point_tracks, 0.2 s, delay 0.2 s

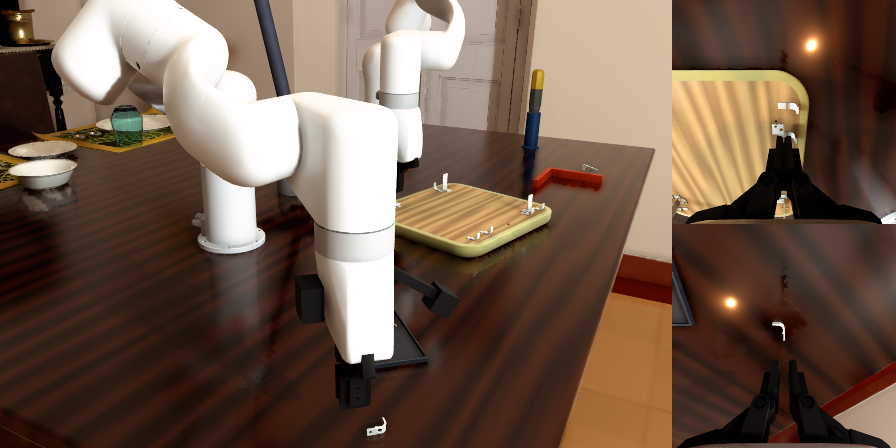R 17 161 651, 0 94 35, 24 34 -91, 10. L 121 -89 1273, 0 93 36, -70 -26 67, 0. Camera 454, 0 -93 -35
0: (353.0, 274.0, 0.608)
1: (348.2, 371.7, 0.664)
2: (355.7, 388.1, 0.637)
10: (397.0, 119.9, 1.230)
11: (391.1, 177.9, 1.280)
12: (398.8, 180.1, 1.266)

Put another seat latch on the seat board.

0: (353.0, 273.9, 0.608)
1: (348.2, 371.7, 0.664)
2: (355.8, 388.1, 0.637)
10: (396.6, 122.7, 1.230)
11: (390.8, 180.5, 1.281)
12: (398.3, 182.6, 1.267)
